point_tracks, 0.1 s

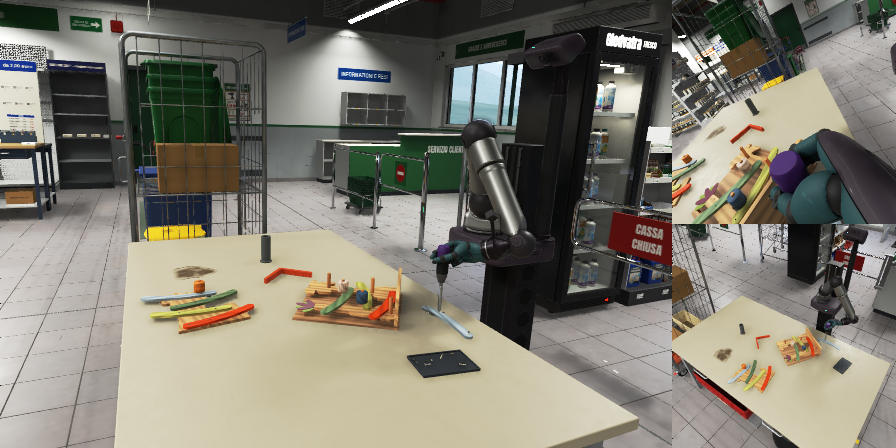R 296 105 1368, -90 44 -1, -13 -25 96, 3, tips 17 41 122, 23 59 124, 6 59 124, -10 43 55, -22 42 51. Base. Camera 573, 3 -98 -22
0: (472.3, 240.5, 1.369)
1: (437.0, 260.0, 1.357)
2: (434.4, 257.5, 1.379)
3: (0.017, 0.041, 0.122)
4: (0.023, 0.059, 0.124)
5: (0.006, 0.059, 0.124)
6: (-0.010, 0.043, 0.055)
7: (-0.022, 0.042, 0.051)
base: (0.000, 0.000, 0.000)

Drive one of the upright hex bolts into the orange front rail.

0: (474.6, 244.3, 1.355)
1: (438.4, 263.5, 1.348)
2: (436.1, 260.8, 1.367)
3: (0.018, 0.049, 0.119)
4: (0.023, 0.056, 0.124)
5: (0.005, 0.056, 0.123)
7: (-0.021, 0.042, 0.051)
